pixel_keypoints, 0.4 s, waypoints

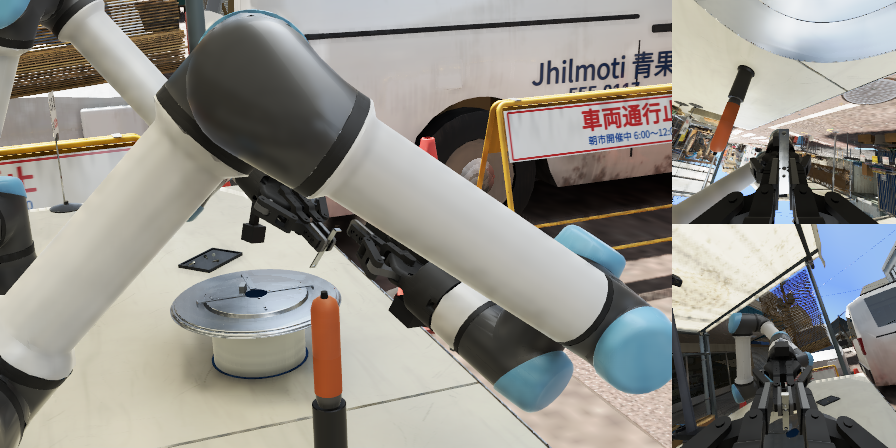R 45 16 1020, -61 -54 58, 69 0 72, 24. L -26 14 1089, 59 64 -49, 67 -5 74, 9. Camera 557, -4 -95 -30

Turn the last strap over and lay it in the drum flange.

R595579490519496490541497491 L423416481463529513450535519
